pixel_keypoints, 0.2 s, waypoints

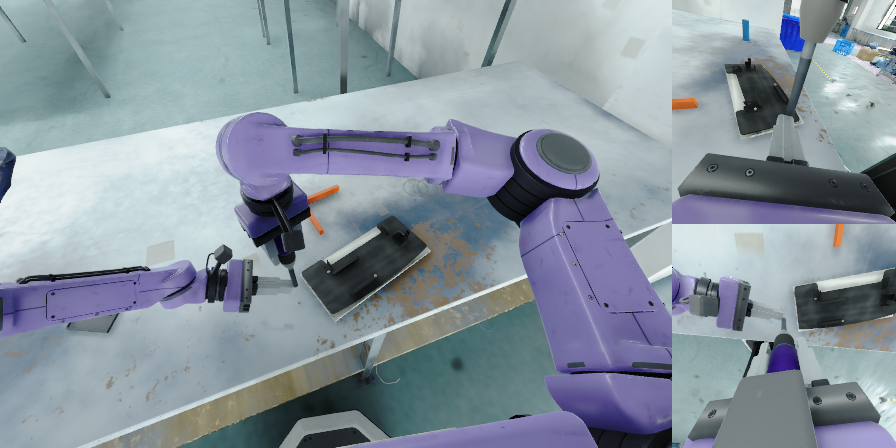R -88 42 511, 3 62 78, 79 -50 36, 37. L -104 132 627, 94 10 33, 14 77 -62, 0. Base. Camera 659, 0 -62 -78

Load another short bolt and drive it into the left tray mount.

R434465499443539514453530488 L391589500450598499450585499 B500500500
